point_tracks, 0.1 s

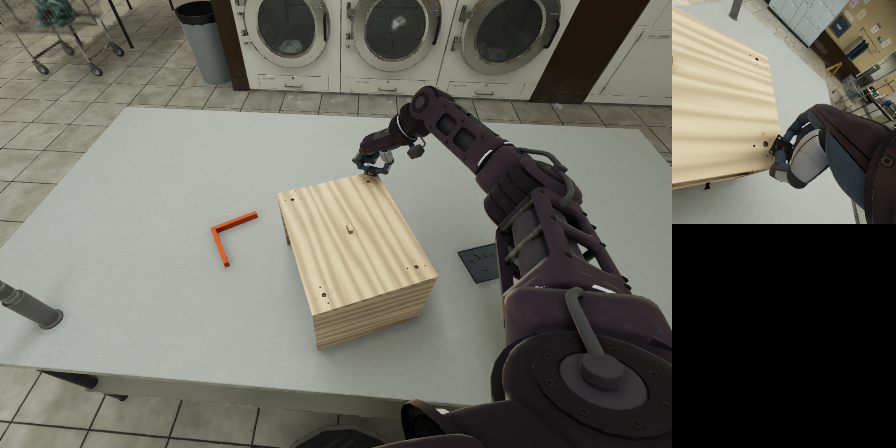R 83 -120 736, 1 62 78, -95 -25 21, 7, tips 15 26 90, 15 53 91, 6 37 58, -9 35 51, -18 34 46. Base. Head -26 51. Camera 712, 0 -62 -78
0: (375.5, 126.7, 0.643)
1: (376.2, 172.5, 0.734)
2: (365.1, 170.0, 0.739)
3: (0.015, 0.026, 0.090)
4: (0.015, 0.053, 0.091)
5: (0.006, 0.037, 0.058)
6: (-0.009, 0.035, 0.051)
7: (-0.018, 0.034, 0.046)
base: (0.000, 0.000, 0.000)
head: (-0.450, 0.897)

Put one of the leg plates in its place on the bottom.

0: (375.1, 127.6, 0.641)
1: (375.1, 173.2, 0.733)
2: (365.5, 171.1, 0.737)
3: (0.015, 0.029, 0.089)
4: (0.015, 0.051, 0.090)
5: (0.006, 0.037, 0.057)
head: (-0.448, 0.897)
